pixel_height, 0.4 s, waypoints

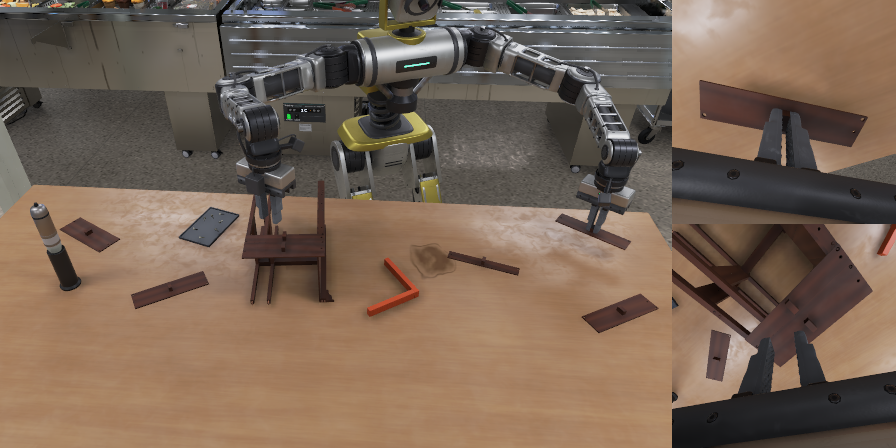R -147 660 893, 0 100 0, 85 0 -52, 24. L 623 817 1040, 0 100 0, -74 0 67, 7. Base. Camera 888, -1 61 79, 100 1 0

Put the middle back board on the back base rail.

R269213229500502500500 L593225071500500500493 B500500500
